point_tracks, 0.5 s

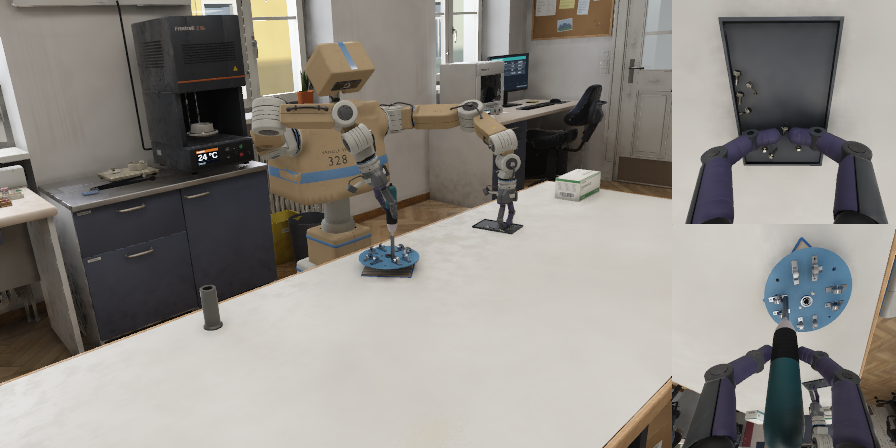R 157 -34 1551, 43 81 39, -33 -27 91, 24, tips 0 -19 145, 0 21 146. L 593 14 1914, 6 95 30, 62 -27 73, 7, tips 0 12 130, 0 -11 130. Base. Camera 643, -7 -95 -31
0: (373.4, 175.1, 1.504)
1: (393.5, 213.0, 1.531)
2: (387.0, 209.1, 1.571)
3: (0.000, -0.019, 0.145)
4: (0.000, 0.021, 0.146)
10: (505.7, 194.0, 1.878)
11: (506.0, 226.0, 1.924)
12: (503.0, 228.2, 1.904)
13: (0.000, 0.012, 0.130)
14: (0.000, -0.011, 0.130)
base: (0.000, 0.000, 0.000)

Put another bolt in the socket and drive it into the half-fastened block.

0: (373.2, 174.8, 1.503)
1: (392.3, 212.0, 1.538)
2: (388.0, 209.5, 1.564)
3: (0.000, 0.008, 0.132)
4: (0.000, -0.019, 0.123)
10: (505.7, 194.1, 1.878)
11: (505.7, 226.4, 1.922)
12: (503.4, 228.0, 1.907)
13: (0.000, 0.006, 0.130)
14: (0.000, -0.005, 0.131)
